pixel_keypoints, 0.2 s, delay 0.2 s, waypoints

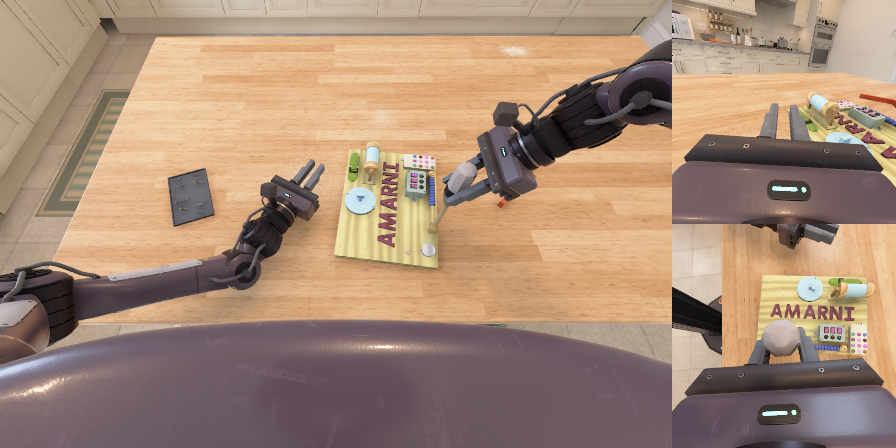R 213 -63 547, -58 38 72, 0 -88 47, 34. L -48 -130 697, 50 -77 40, 87 44 -24, 16. Base. Head 0 62. Camera 635, 0 -47 -88

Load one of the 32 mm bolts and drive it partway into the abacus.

R682390493616452510615439481 L449472499485419500472410500 B500500500 E500499
